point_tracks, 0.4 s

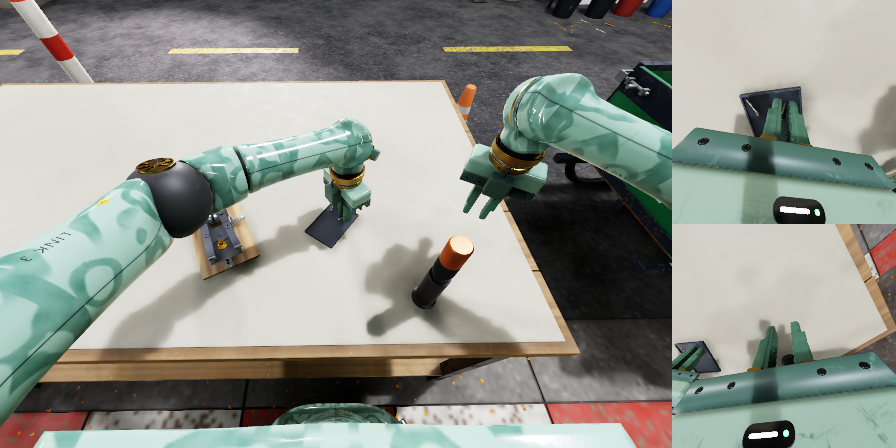R 272 -29 517, 0 58 82, 88 39 -28, 20. L 22 -23 641, 0 58 82, 56 68 -48, 9. Base. Camera 524, 0 -58 -82
0: (508.3, 160.2, 0.419)
1: (465.0, 204.1, 0.522)
2: (486.2, 211.9, 0.511)
10: (345.6, 177.5, 0.543)
11: (347.6, 217.4, 0.634)
12: (340.7, 209.5, 0.648)
base: (0.000, 0.000, 0.000)

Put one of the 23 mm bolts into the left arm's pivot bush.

0: (508.4, 160.0, 0.418)
1: (465.1, 204.0, 0.522)
2: (486.3, 211.8, 0.510)
10: (345.6, 177.2, 0.543)
11: (346.5, 215.9, 0.636)
12: (341.8, 210.4, 0.646)
